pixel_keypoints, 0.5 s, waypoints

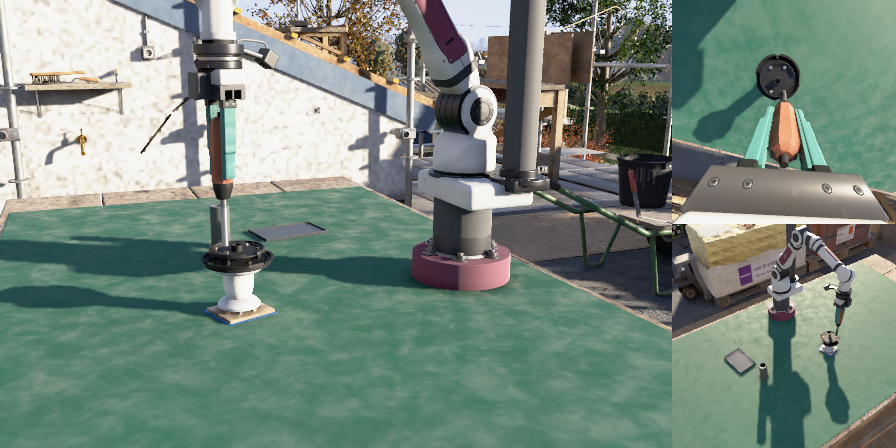R -161 -79 1002, 0 97 23, 57 19 -80, 29. Camera 391, -1 -97 -24

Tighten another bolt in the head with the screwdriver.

R387295501386421490392423513
